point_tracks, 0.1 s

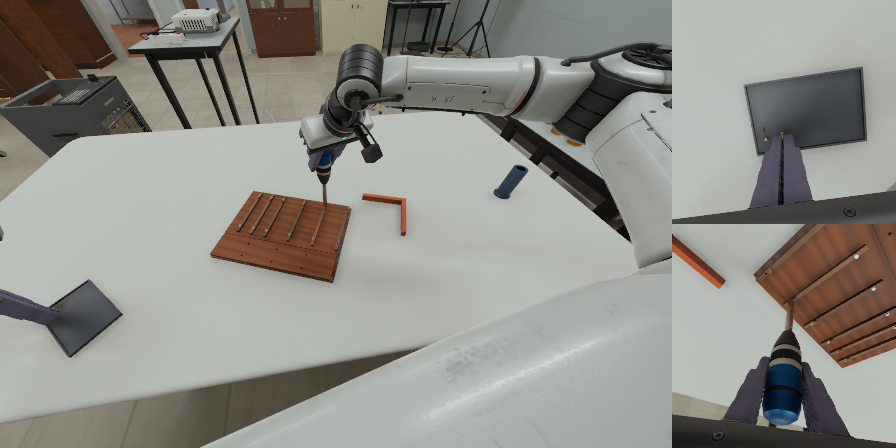R -36 -151 551, -27 18 95, -87 37 -32, 37. L -591 185 453, 0 64 77, 85 41 -34, 2. Base. Head -20 50. Camera 493, 0 -64 -77
0: (332.7, 134.8, 0.438)
1: (330.5, 158.5, 0.560)
2: (309.6, 165.1, 0.542)
10: (-31.2, 290.4, 0.361)
11: (45.4, 317.5, 0.450)
12: (41.1, 311.6, 0.457)
base: (0.000, 0.000, 0.000)
head: (-0.348, 0.874)

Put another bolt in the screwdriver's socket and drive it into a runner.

0: (331.5, 135.1, 0.437)
1: (327.9, 159.2, 0.558)
2: (310.6, 164.8, 0.543)
10: (-30.9, 290.5, 0.361)
11: (45.5, 317.4, 0.450)
12: (41.5, 312.0, 0.457)
